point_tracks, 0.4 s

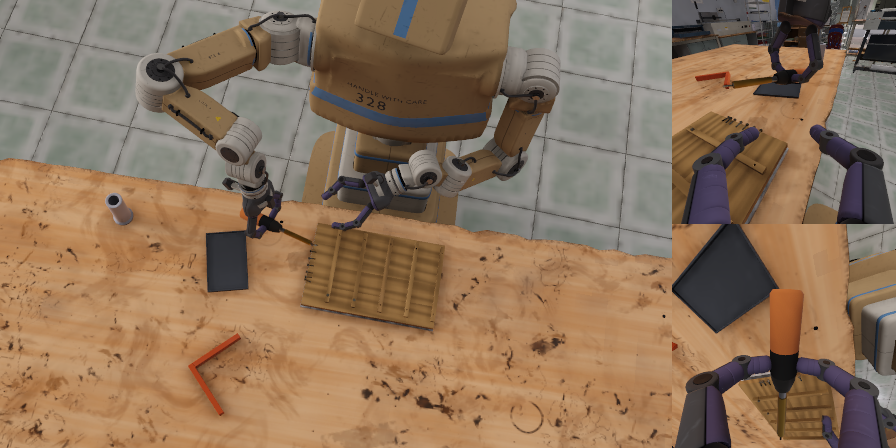R -156 1 1775, 13 52 84, 51 -76 40, 23, tips 0 -20 130, 0 20 130. L -8 -33 1791, -90 39 21, -31 -89 34, 59, tips 0 38 146, 0 -37 147. Base. Camera 1742, 2 -37 -93
0: (256.6, 194.8, 1.674)
1: (262.5, 230.7, 1.766)
2: (272.6, 216.4, 1.783)
3: (0.000, -0.020, 0.130)
4: (0.000, 0.020, 0.130)
10: (378.3, 188.4, 1.765)
11: (326.6, 194.1, 1.804)
12: (336.9, 224.0, 1.777)
13: (0.000, 0.038, 0.146)
14: (0.000, -0.037, 0.147)
base: (0.000, 0.000, 0.000)

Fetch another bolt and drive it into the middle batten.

0: (261.9, 198.7, 1.653)
1: (276.8, 233.6, 1.743)
2: (286.7, 225.8, 1.748)
3: (0.000, -0.006, 0.122)
4: (0.000, -0.002, 0.116)
10: (387.9, 190.9, 1.747)
11: (334.8, 196.5, 1.782)
12: (345.8, 226.9, 1.755)
14: (0.000, -0.038, 0.147)
